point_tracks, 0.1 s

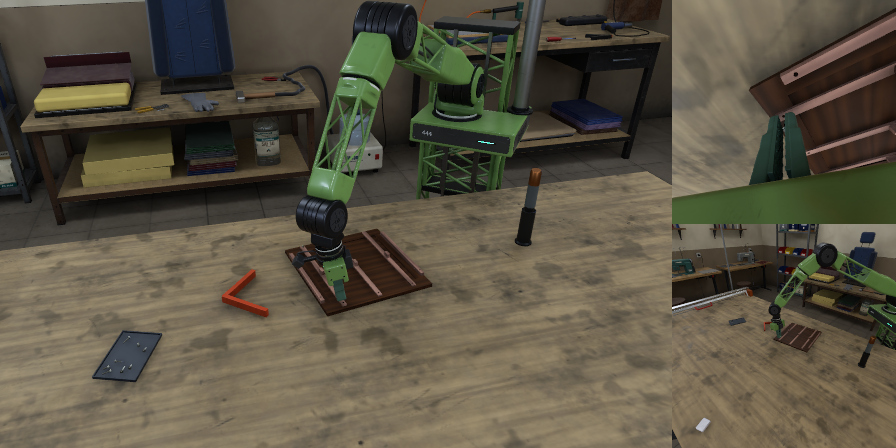R 13 184 1377, 19 83 52, -19 -49 85, 6. Base. Camera 874, -1 -87 -50
0: (331.1, 258.8, 1.314)
1: (341.4, 301.1, 1.366)
2: (339.3, 294.7, 1.388)
base: (0.000, 0.000, 0.000)

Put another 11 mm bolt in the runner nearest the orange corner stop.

0: (330.5, 260.6, 1.317)
1: (340.6, 302.0, 1.371)
2: (339.0, 297.0, 1.388)
